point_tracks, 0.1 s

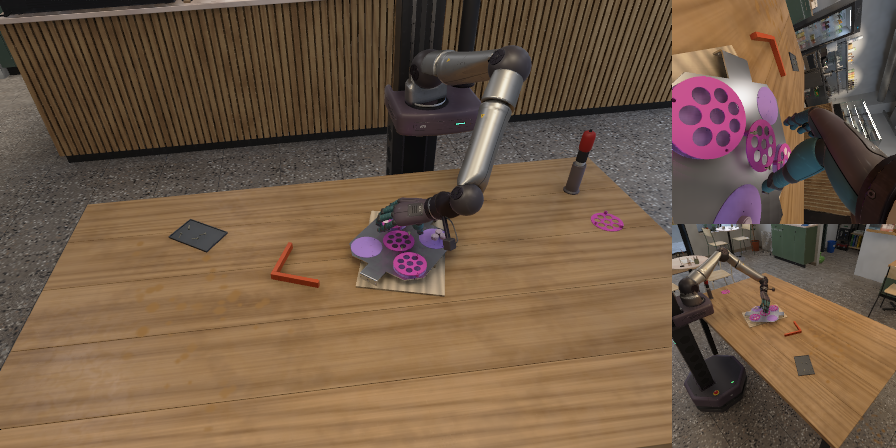R 176 15 1266, -6 33 94, -99 -10 -2, 96, tips 16 -8 124, 21 103 125, 4 103 126, -12 103 122, -28 99 105. Base. Camera 877, -4 -78 -62
0: (408.9, 212.7, 1.153)
1: (420.9, 230.5, 1.267)
2: (378.8, 226.2, 1.264)
3: (0.016, -0.008, 0.124)
4: (0.021, 0.103, 0.125)
5: (0.004, 0.103, 0.126)
6: (-0.012, 0.103, 0.122)
7: (-0.028, 0.099, 0.105)
base: (0.000, 0.000, 0.000)

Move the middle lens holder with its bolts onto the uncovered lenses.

0: (405.5, 205.5, 1.158)
1: (417.2, 232.6, 1.257)
2: (380.1, 226.0, 1.265)
3: (0.016, 0.005, 0.127)
4: (0.021, 0.097, 0.126)
5: (0.004, 0.101, 0.126)
6: (-0.012, 0.102, 0.122)
7: (-0.028, 0.101, 0.104)
